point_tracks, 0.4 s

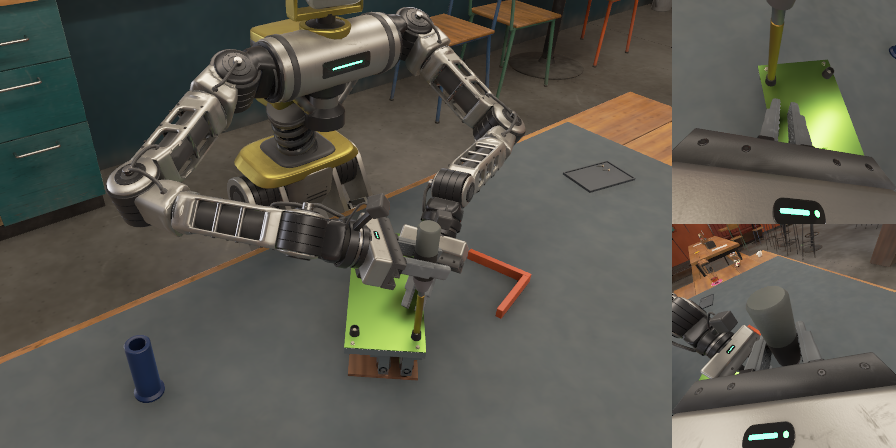R 147 56 880, 93 20 31, 14 58 -80, 33. L 130 132 1001, -34 93 -15, -89 -27 36, 13. Base. Camera 785, 1 -81 -59
0: (360.5, 245.7, 0.843)
1: (430.4, 250.3, 0.902)
2: (440.3, 273.0, 0.859)
10: (435.5, 234.9, 1.019)
11: (403.6, 298.7, 1.007)
12: (422.0, 304.9, 0.995)
base: (0.000, 0.000, 0.000)

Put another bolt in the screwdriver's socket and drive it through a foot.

0: (360.1, 251.9, 0.849)
1: (430.4, 257.9, 0.904)
2: (438.3, 276.6, 0.869)
10: (435.5, 234.9, 1.019)
11: (403.7, 298.6, 1.007)
12: (422.0, 304.8, 0.995)
